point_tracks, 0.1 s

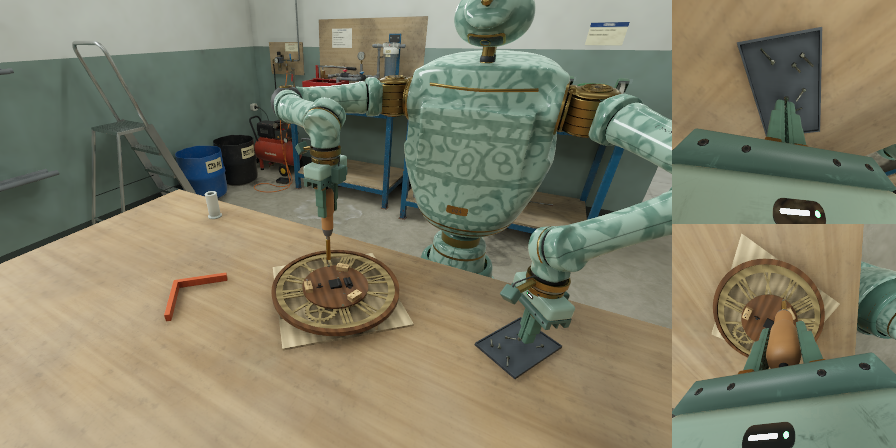R -20 -37 844, 2 88 48, 54 -41 73, 35. L 385 224 707, 0 87 48, -14 -48 87, 2. Base. Camera 578, -1 -87 -49
0: (325.0, 159.8, 0.786)
1: (320.0, 212.2, 0.824)
2: (332.7, 203.6, 0.864)
10: (542.9, 287.5, 0.649)
11: (522.8, 330.2, 0.716)
12: (529.4, 338.4, 0.697)
base: (0.000, 0.000, 0.000)

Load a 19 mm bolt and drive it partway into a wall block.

0: (327.1, 154.8, 0.778)
1: (323.4, 207.2, 0.819)
2: (333.4, 200.2, 0.852)
10: (546.6, 283.3, 0.643)
11: (521.4, 326.3, 0.711)
12: (527.3, 333.9, 0.694)
